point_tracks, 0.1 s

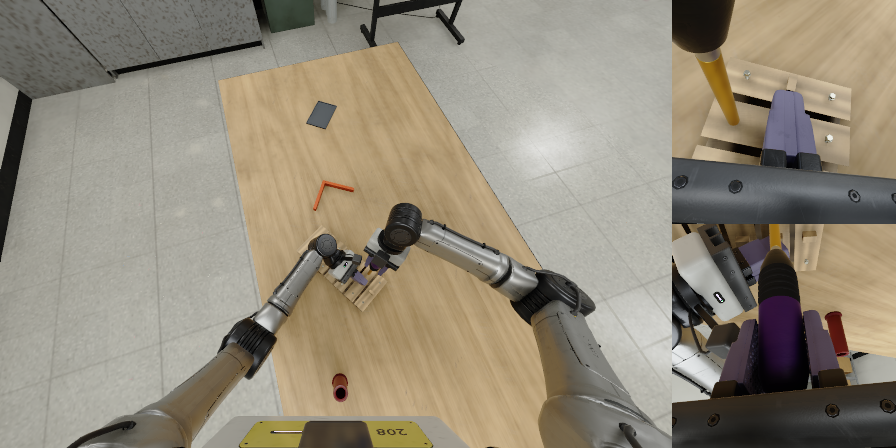R 111 109 653, -21 62 75, 83 52 -20, 31. L 83 184 779, 73 65 21, -59 75 -29, 0. Base. Head 0 69. Camera 1615, 0 -37 -93
0: (392.9, 237.7, 0.562)
1: (367.5, 257.8, 0.658)
2: (383.7, 268.3, 0.647)
10: (333.7, 256.6, 0.754)
11: (358.8, 282.1, 0.776)
12: (362.3, 277.0, 0.782)
base: (0.000, 0.000, 0.000)
head: (0.000, 1.196)

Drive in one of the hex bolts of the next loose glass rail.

0: (392.5, 238.3, 0.564)
1: (372.2, 261.2, 0.657)
2: (378.6, 265.4, 0.653)
10: (333.4, 257.0, 0.755)
11: (358.5, 282.4, 0.777)
12: (361.9, 277.4, 0.783)
